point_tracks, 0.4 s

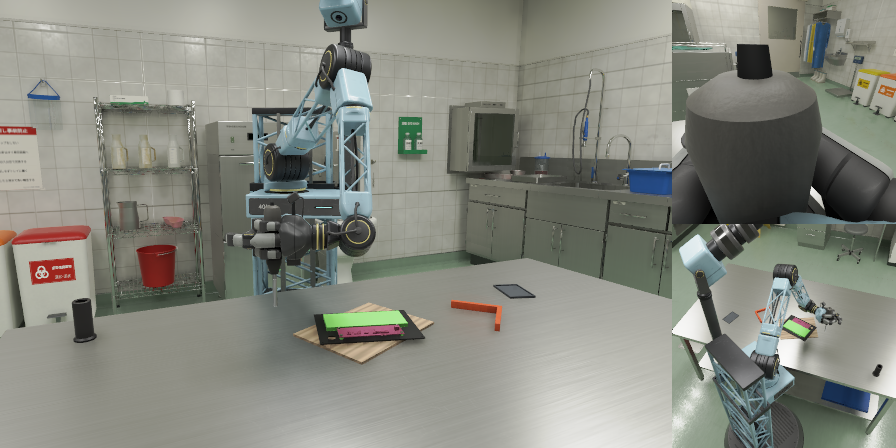R -231 30 997, -100 1 -5, -5 -15 99, 0, tips 0 -4 170, 30 -37 66, 0 -20 112, -30 -37 65. Base. Camera 444, 0 -98 -17
0: (285.6, 236.0, 1.003)
1: (230.7, 237.2, 0.988)
2: (232.3, 235.6, 1.007)
3: (0.000, -0.004, 0.170)
4: (0.030, -0.037, 0.066)
5: (0.000, -0.020, 0.112)
6: (-0.030, -0.037, 0.065)
base: (0.000, 0.000, 0.000)

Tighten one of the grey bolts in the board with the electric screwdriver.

0: (327.7, 243.3, 1.021)
1: (274.7, 245.9, 0.995)
2: (274.7, 244.2, 1.015)
3: (0.000, 0.018, 0.160)
4: (0.030, 0.009, 0.025)
5: (0.000, -0.013, 0.026)
6: (-0.030, 0.014, 0.022)
